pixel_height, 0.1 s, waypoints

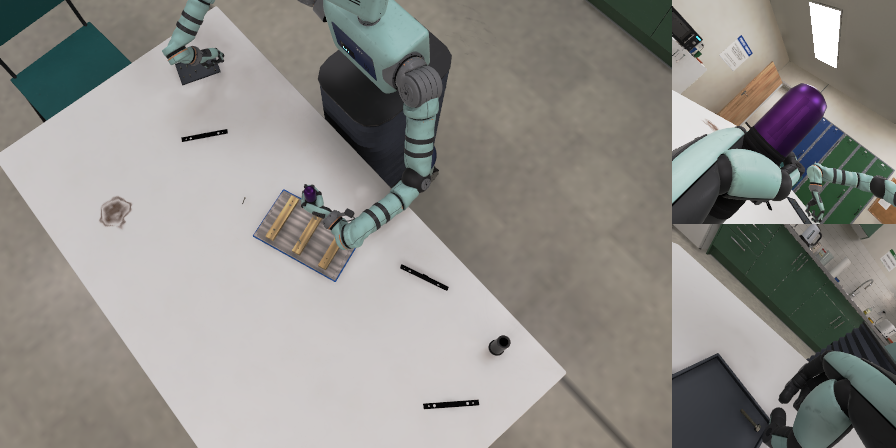R -520 1877 1309, 7 100 4, 88 -8 47, 2, tips 14 29 91, 15 50 92, 5 37 62. L -160 1713 760, -16 -13 98, 98 13 17, 0, tips 31 -52 87, 16 -28 62, 5 -27 62. Base. Camera 1909, -4 94 34, 100 5 0

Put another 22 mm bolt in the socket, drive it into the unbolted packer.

R215064032499500500501t500500500i500500500m500500500 L309183192500499500500t498490494i501490480m500490485 B500500500
